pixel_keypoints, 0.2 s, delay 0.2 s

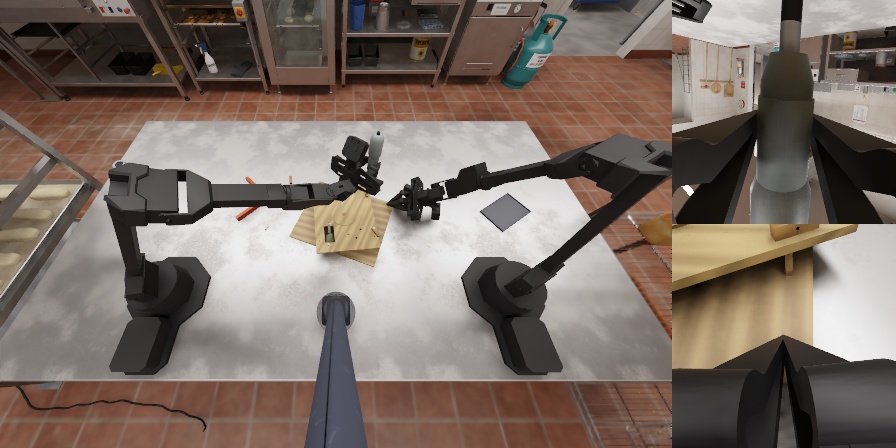R 186 -67 770, -72 17 67, 25 -84 49, 0. L 108 -178 637, 63 -54 55, -77 -55 33, 29. Head 0 60. Camera 1412, 0 -50 -87

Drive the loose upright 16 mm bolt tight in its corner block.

R587456500 L512434502531402499542411504
